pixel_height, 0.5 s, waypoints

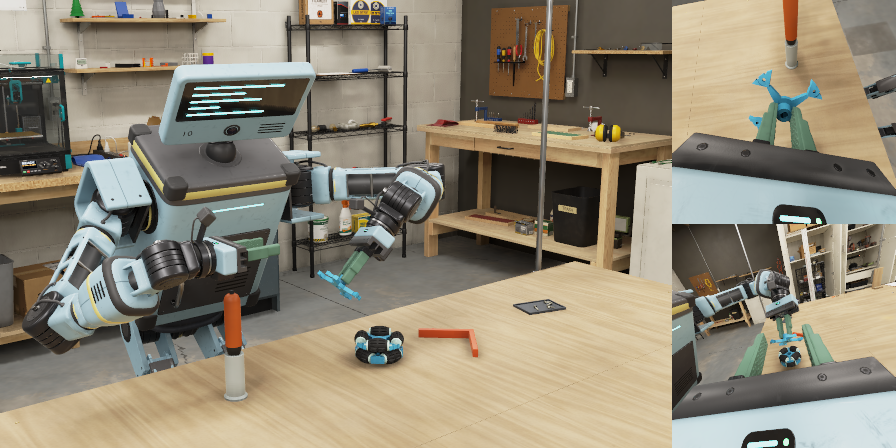R -140 388 1524, 80 0 60, 60 0 -80, 50. L 14 492 1663, -59 70 -41, -34 24 91, 19. Base. Camera 707, 0 22 98, 100 1 0

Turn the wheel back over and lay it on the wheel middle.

R264246319 L368303138526528436481
